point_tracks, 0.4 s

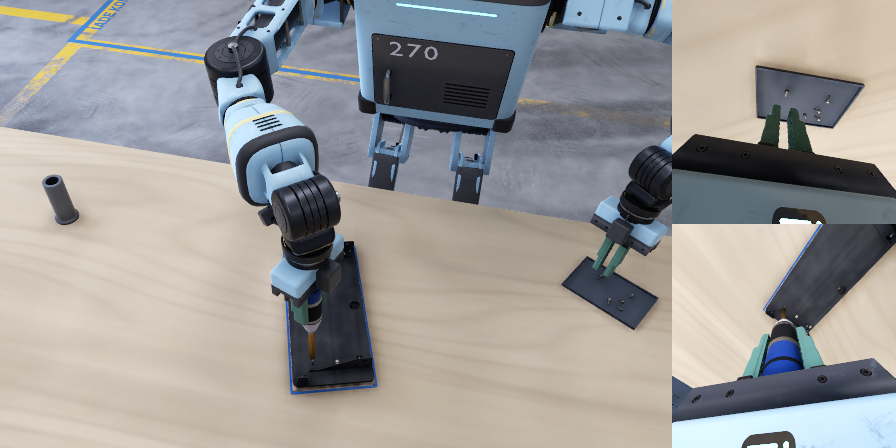R -39 123 957, 0 69 72, 56 -60 57, 35. L 501 79 1189, -19 79 58, 67 54 -52, 12. Base. Camera 959, 1 -69 -72
0: (306.9, 252.6, 0.870)
1: (298.4, 317.7, 0.941)
2: (319.9, 293.1, 0.972)
10: (633.5, 213.6, 1.119)
11: (611.2, 270.0, 1.180)
12: (596.1, 260.3, 1.197)
base: (0.000, 0.000, 0.000)

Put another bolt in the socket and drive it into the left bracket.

0: (307.2, 256.6, 0.878)
1: (300.7, 318.7, 0.951)
2: (318.1, 298.5, 0.977)
10: (633.4, 213.4, 1.119)
11: (611.1, 269.9, 1.180)
12: (596.0, 260.1, 1.197)
